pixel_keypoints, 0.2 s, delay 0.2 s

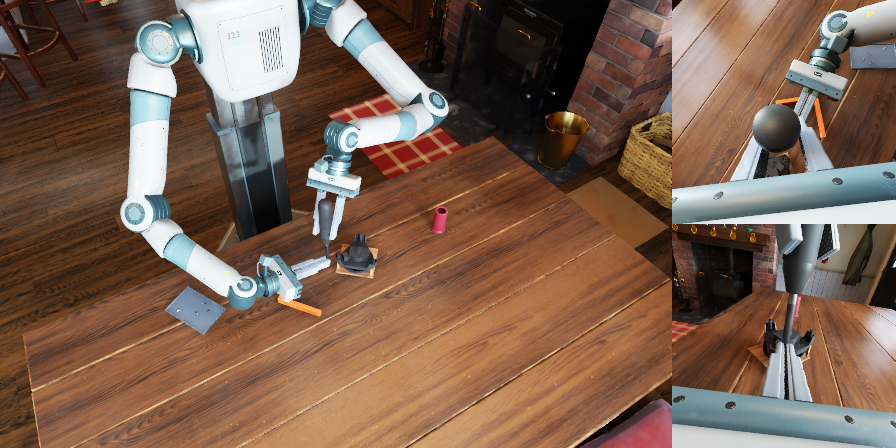R -33 109 1403, 80 -26 53, 56 62 -55, 2. L -30 21 1298, -17 92 35, -93 -27 26, 37. Base. Camera 1220, -2 -66 -75

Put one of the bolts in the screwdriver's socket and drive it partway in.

R452575500486552498489557501 L502450494484507498490513503 B500500500
